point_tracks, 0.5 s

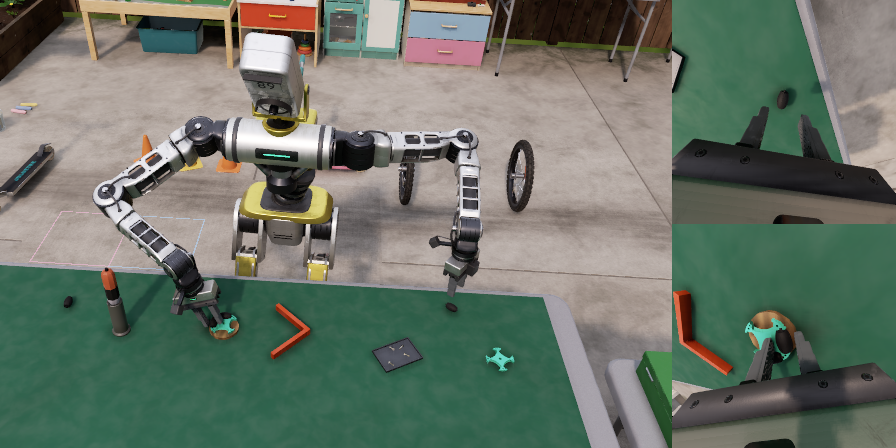R -336 261 1666, 30 76 57, -95 22 21, 30. L 339 178 1730, -4 78 62, 63 -46 62, 42. Base. Camera 1286, 5 -78 -62
0: (192.2, 288.1, 1.597)
1: (219.6, 317.5, 1.661)
2: (202.9, 320.9, 1.671)
10: (462.2, 254.2, 1.655)
11: (460.6, 280.5, 1.749)
12: (449.4, 292.1, 1.710)
base: (0.000, 0.000, 0.000)

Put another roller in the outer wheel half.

0: (186.2, 271.4, 1.577)
1: (213.4, 302.7, 1.639)
2: (197.0, 304.4, 1.653)
10: (458.8, 269.5, 1.688)
11: (457.0, 294.3, 1.782)
12: (446.6, 306.3, 1.742)
